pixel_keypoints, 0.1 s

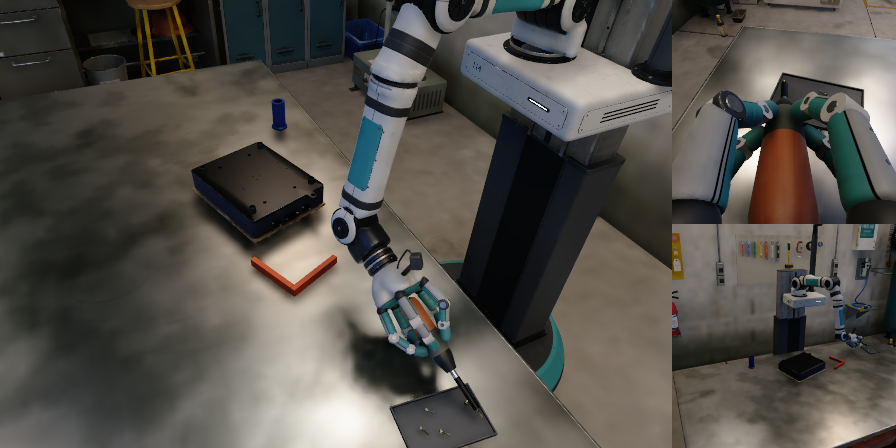R 166 200 846, 52 80 -29, -69 60 41, 31, tips 0 -22 146, 21 -6 146, 13 20 146, -14 20 145, -22 -6 146. Base. Camera 773, 2 -76 -65

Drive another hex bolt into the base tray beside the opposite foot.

R551575499597655508581670499t497516491i479509487m479475479r519472477l529515479 B500500500
